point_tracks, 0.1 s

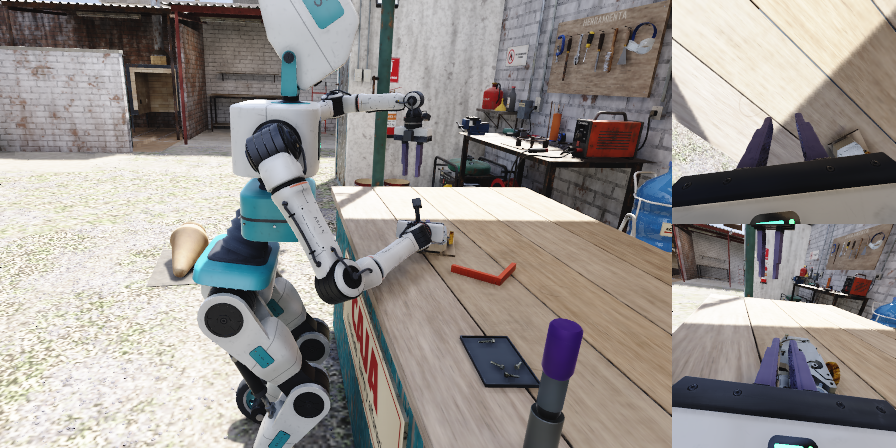R 274 -2 1378, 25 -15 96, 97 10 -24, 16. L 277 -188 1615, 2 94 33, 82 18 -55, 39. Base. Camera 479, 3 -95 -31
0: (419.6, 228.5, 1.263)
1: (416.4, 221.9, 1.382)
2: (428.0, 223.0, 1.374)
10: (411.6, 139.1, 1.576)
11: (417.6, 172.8, 1.599)
12: (403.0, 171.0, 1.631)
base: (0.000, 0.000, 0.000)

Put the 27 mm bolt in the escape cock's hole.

0: (420.4, 224.9, 1.250)
1: (417.1, 218.5, 1.370)
2: (428.9, 219.6, 1.361)
